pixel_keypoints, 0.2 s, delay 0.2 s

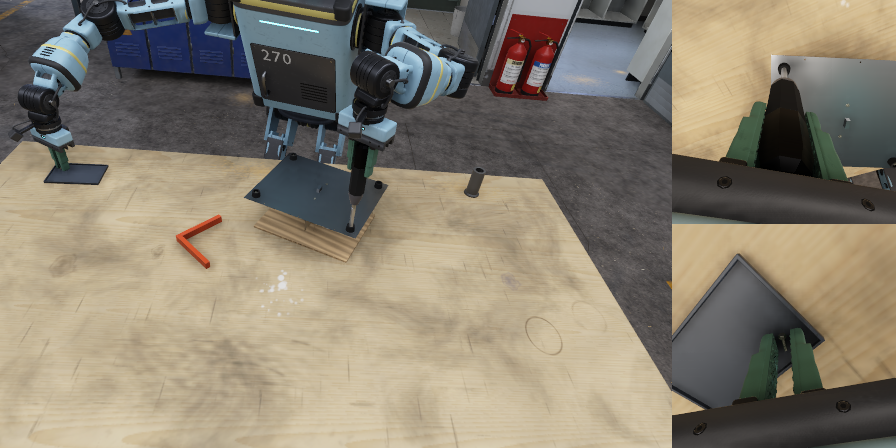R -809 -174 1340, -10 75 65, -88 -37 30, 13. L 53 -124 984, -10 75 66, -82 -43 37, 33. Base. Camera 837, 10 -75 -65

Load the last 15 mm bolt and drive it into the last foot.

R215358501 L531335496519407491527413503 B500500500
